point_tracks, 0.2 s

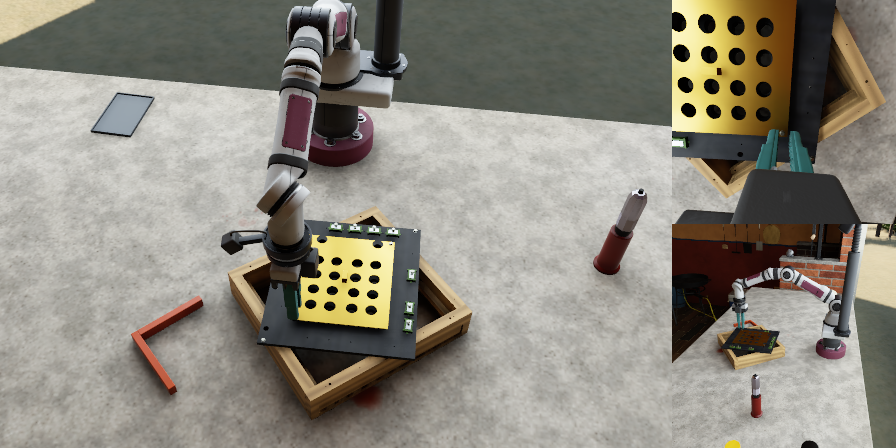R -66 131 1052, 1 67 74, -15 73 -66, 12. Camera 966, 0 -68 -73
0: (288.4, 257.5, 0.963)
1: (295.2, 297.4, 1.063)
2: (291.2, 314.0, 1.041)

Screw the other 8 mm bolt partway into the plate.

0: (288.5, 257.9, 0.964)
1: (295.3, 297.7, 1.063)
2: (291.4, 314.3, 1.042)
